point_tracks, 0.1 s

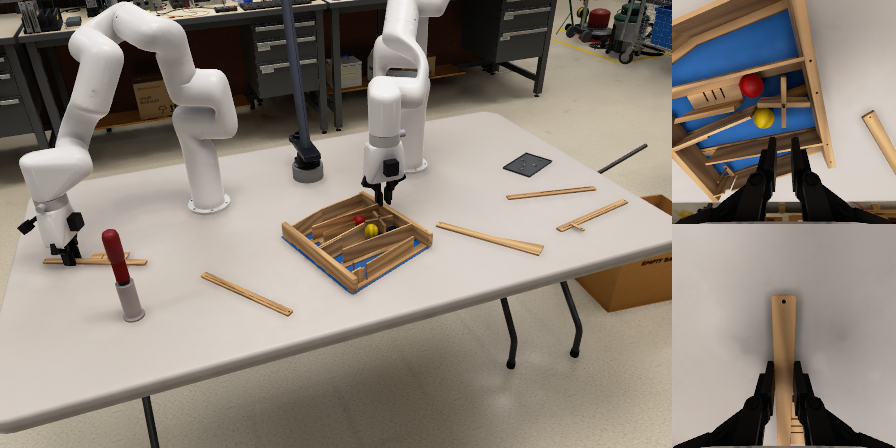R -685 78 1431, 4 84 53, 8 -54 84, 19. L 123 -75 1430, 3 84 55, 95 -20 25, 15. Camera 833, -4 -84 -53
0: (55.2, 213.6, 1.367)
1: (65.8, 257.7, 1.415)
2: (73.1, 249.0, 1.448)
10: (383.1, 151.9, 1.365)
11: (388.7, 192.8, 1.435)
12: (376.2, 195.4, 1.426)

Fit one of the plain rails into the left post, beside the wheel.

0: (52.4, 207.0, 1.355)
1: (64.1, 250.5, 1.407)
2: (69.6, 244.1, 1.432)
10: (383.2, 151.8, 1.365)
11: (388.7, 192.8, 1.435)
12: (376.2, 195.3, 1.426)
